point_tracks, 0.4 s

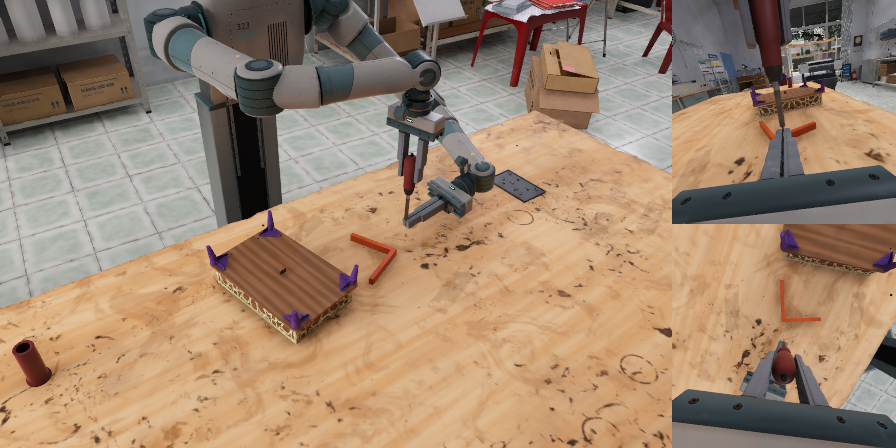R 181 -122 1306, 0 79 61, -75 -40 52, 36. L 190 -6 1404, -82 48 -31, -55 -51 66, 2. Base. Camera 1684, 0 -79 -62
0: (413.7, 128.2, 1.233)
1: (418.9, 176.7, 1.292)
2: (400.0, 168.7, 1.321)
10: (442.6, 199.2, 1.442)
11: (405.2, 218.6, 1.411)
12: (410.6, 222.9, 1.397)
base: (0.000, 0.000, 0.000)

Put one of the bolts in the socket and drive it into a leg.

0: (413.8, 127.6, 1.232)
1: (412.7, 173.4, 1.300)
2: (405.9, 170.5, 1.311)
10: (442.5, 199.4, 1.442)
11: (403.3, 217.6, 1.417)
12: (412.4, 224.9, 1.393)
base: (0.000, 0.000, 0.001)
